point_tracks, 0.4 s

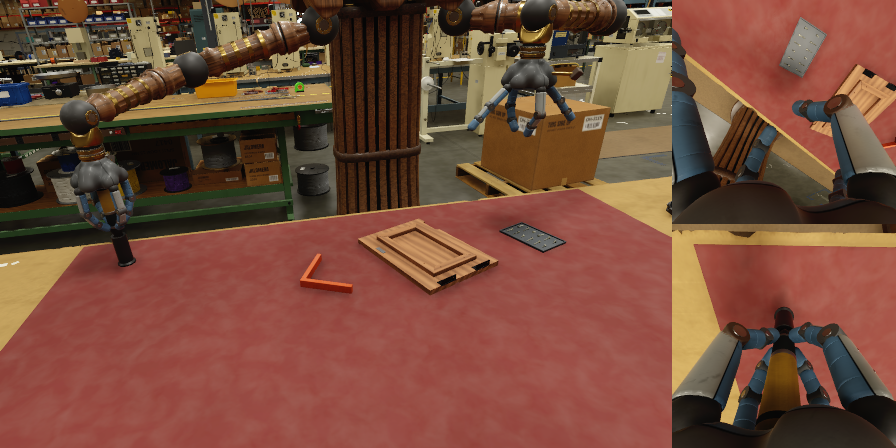R -605 -5 1118, 5 89 44, 82 22 -53, 25, tips 0 -22 178, 23 0 178, 0 22 178, -22 1 179. L 512 -265 1132, 5 89 45, 18 43 -88, 40, tips 0 30 179, 146 0 158, 0 -30 179, -146 0 157. Base. Camera 589, -5 -89 -44
0: (99.5, 179.6, 1.064)
1: (108.7, 219.3, 1.130)
2: (117.5, 222.8, 1.106)
3: (0.000, -0.022, 0.178)
4: (0.023, 0.000, 0.178)
5: (0.000, 0.022, 0.178)
6: (-0.022, 0.001, 0.179)
10: (527.2, 81.3, 1.078)
11: (526.8, 129.4, 1.106)
12: (514.2, 124.4, 1.159)
13: (0.000, 0.030, 0.179)
14: (0.146, 0.000, 0.158)
15: (0.000, -0.030, 0.179)
16: (-0.146, 0.000, 0.157)
base: (0.000, 0.000, 0.000)

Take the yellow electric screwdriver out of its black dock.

0: (92.4, 158.4, 1.038)
1: (103.8, 200.8, 1.100)
2: (109.6, 202.9, 1.083)
3: (0.000, 0.004, 0.161)
4: (-0.014, 0.000, 0.153)
5: (0.000, -0.015, 0.152)
6: (0.017, 0.000, 0.151)
10: (527.4, 81.3, 1.079)
11: (527.0, 129.3, 1.106)
12: (514.4, 124.4, 1.159)
13: (0.000, 0.029, 0.179)
16: (-0.147, 0.000, 0.157)
